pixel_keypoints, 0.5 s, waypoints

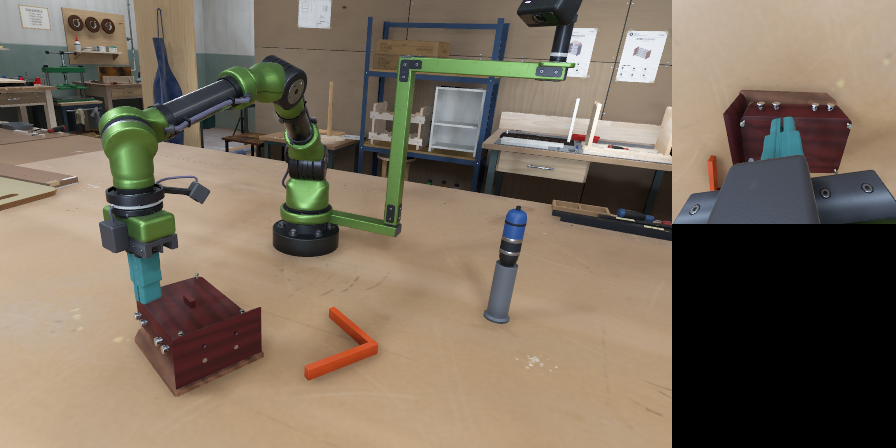R -267 95 629, -4 94 35, -81 -24 54, 2. Camera 450, 5 -94 -35

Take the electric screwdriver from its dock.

R384439534407556543380556527
